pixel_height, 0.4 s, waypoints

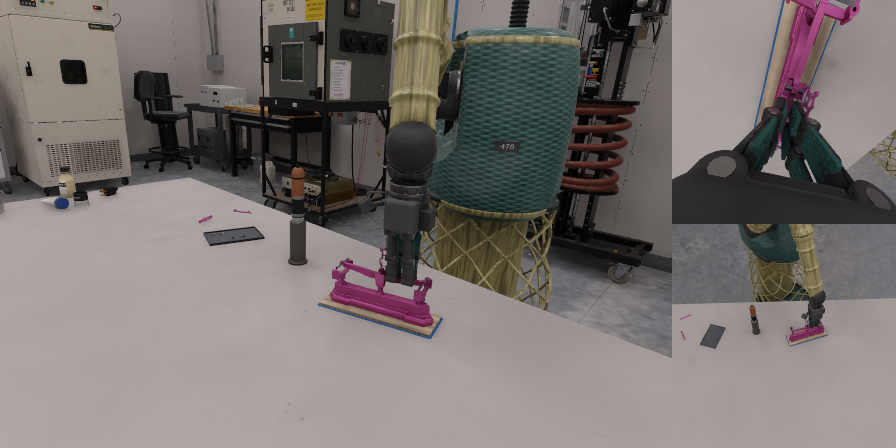R 131 338 733, 1 100 2, 48 -2 88, 6. Camera 429, 1 32 95, 100 -3 0

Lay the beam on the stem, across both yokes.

R400273089499500501495
